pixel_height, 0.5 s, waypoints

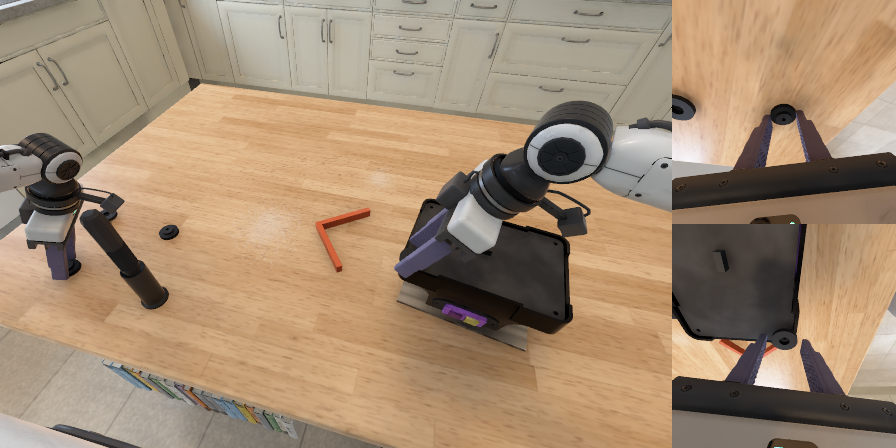R 120 402 311, -37 91 20, -50 -1 -87, 54. L -544 526 381, -41 90 -11, 25 0 -97, 39. Base. Head 15 47. Camera 544, 0 73 68, 100 0 0

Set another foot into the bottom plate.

R415243170499504505500 L059252054500501496461 B500500500
